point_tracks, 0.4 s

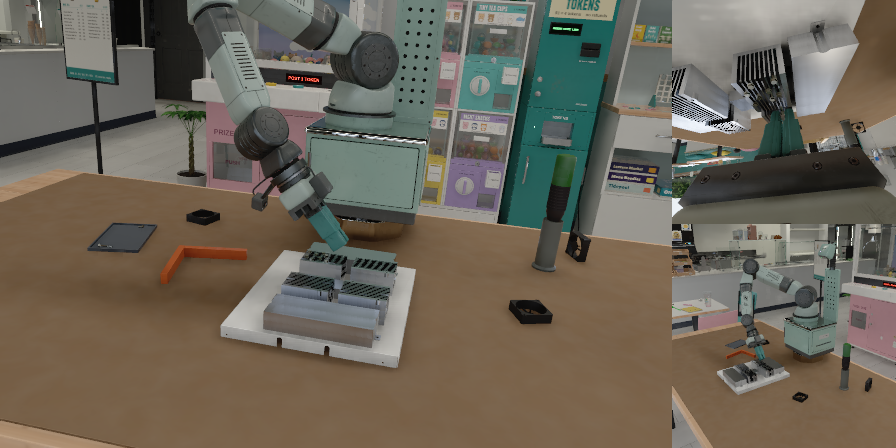R 3 28 947, 58 81 14, 21 -32 92, 6. Camera 428, 7 -94 -33
0: (296.1, 183.1, 0.930)
1: (334.8, 241.9, 0.935)
2: (338.0, 236.8, 0.959)

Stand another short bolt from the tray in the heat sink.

0: (297.5, 183.9, 0.938)
1: (334.3, 243.4, 0.938)
2: (338.4, 238.7, 0.960)
